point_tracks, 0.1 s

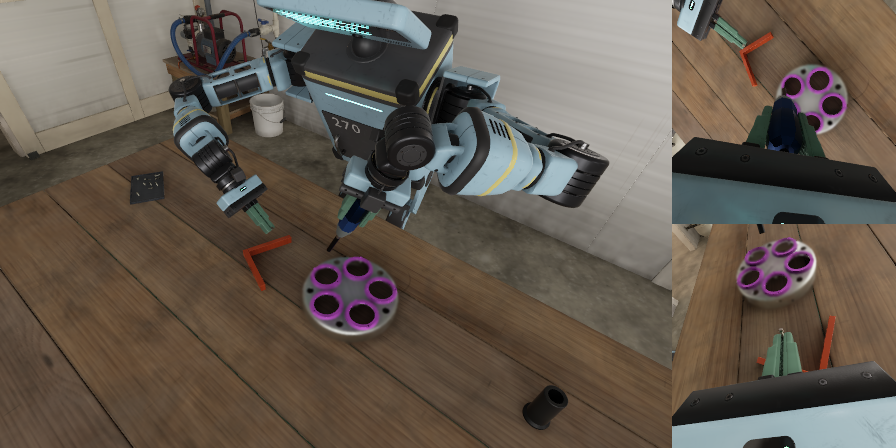R -168 8 903, 61 78 12, -58 55 -60, 2. L 33 -15 700, -36 53 77, 92 34 19, 33. Base. Camera 713, 4 -75 -67
0: (235.3, 187.2, 0.889)
1: (269.7, 223.6, 0.910)
2: (263.5, 228.5, 0.897)
10: (380.7, 175.2, 0.608)
11: (364.9, 219.8, 0.705)
12: (339.4, 210.1, 0.695)
base: (0.000, 0.000, 0.000)

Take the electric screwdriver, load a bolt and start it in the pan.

0: (237.2, 187.6, 0.887)
1: (271.7, 224.2, 0.906)
2: (266.1, 228.6, 0.893)
10: (356.4, 165.0, 0.629)
11: (333.7, 204.8, 0.723)
12: (324.7, 200.3, 0.720)
